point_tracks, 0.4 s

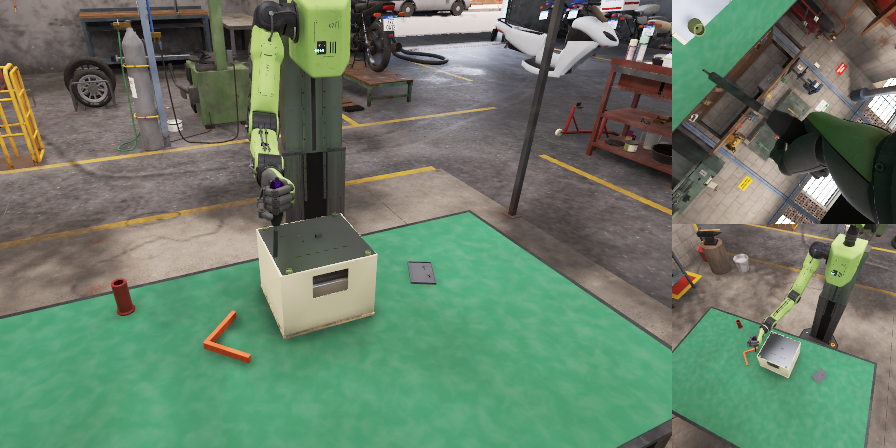R -163 -31 967, -43 36 -82, 90 26 -36, 0, tips 35 64 103, 20 38 67, 5 37 67, -9 34 61. Base. Camera 846, 1 -87 -49
0: (287.5, 190.7, 1.066)
1: (254.1, 206.9, 0.970)
2: (262.0, 209.3, 0.963)
3: (0.035, 0.064, 0.103)
4: (0.020, 0.038, 0.067)
5: (0.005, 0.037, 0.067)
6: (-0.009, 0.034, 0.061)
base: (0.000, 0.000, 0.000)

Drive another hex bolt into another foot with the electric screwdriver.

0: (296.6, 198.0, 1.063)
1: (264.2, 222.3, 0.977)
2: (272.2, 224.8, 0.970)
3: (0.034, 0.065, 0.102)
4: (0.021, 0.047, 0.057)
5: (0.005, 0.044, 0.061)
6: (-0.011, 0.044, 0.054)
